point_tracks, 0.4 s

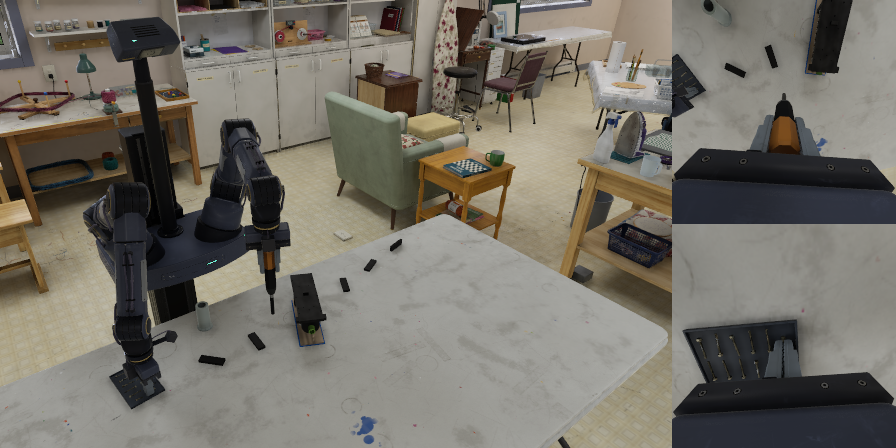R -509 449 1353, -1 87 50, 68 37 -63, 1. L -173 113 1302, -1 86 50, 98 -9 17, 28. Base. Camera 1081, 1 -87 -50
0: (139.7, 355.9, 1.294)
1: (146.1, 386.2, 1.360)
2: (149.5, 390.7, 1.346)
10: (265.8, 226.8, 1.242)
11: (277.9, 265.4, 1.306)
12: (259.4, 267.3, 1.298)
base: (0.000, 0.000, 0.000)

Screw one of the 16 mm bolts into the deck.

0: (140.0, 354.7, 1.293)
1: (146.5, 385.2, 1.359)
2: (149.7, 389.4, 1.346)
10: (265.8, 226.5, 1.241)
11: (272.5, 265.7, 1.303)
12: (264.8, 266.5, 1.300)
